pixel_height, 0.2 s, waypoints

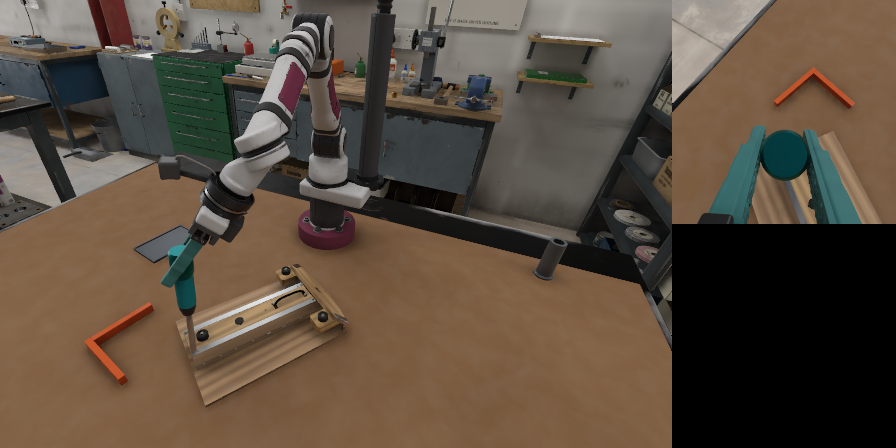R -236 360 403, -60 79 -12, -12 6 99, 34. Camera 599, 2 55 83, 100 -4 0

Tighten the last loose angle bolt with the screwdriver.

R165272240505499494491
